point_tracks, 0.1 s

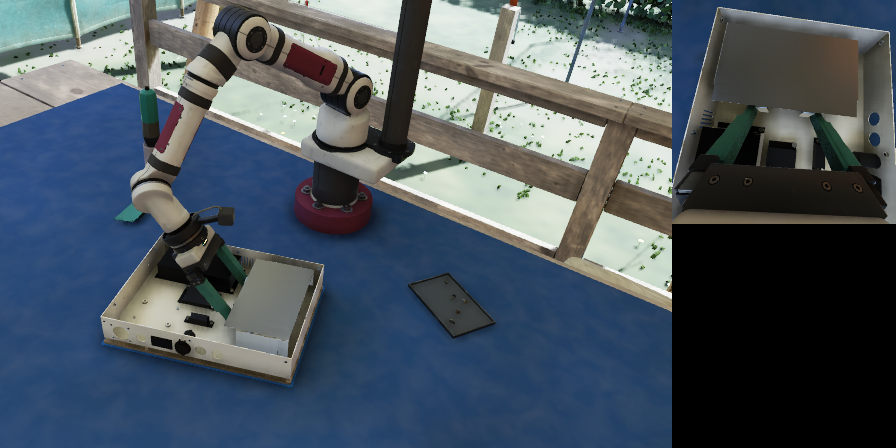R -168 132 1054, 49 75 44, -16 57 -80, 79. Camera 768, 9 -81 -58
0: (197.3, 248.1, 1.002)
1: (246.0, 280.5, 1.094)
2: (229.5, 318.8, 1.014)

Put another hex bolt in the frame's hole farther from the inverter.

0: (190.5, 239.6, 0.993)
1: (240.1, 273.0, 1.085)
2: (223.0, 311.1, 1.005)
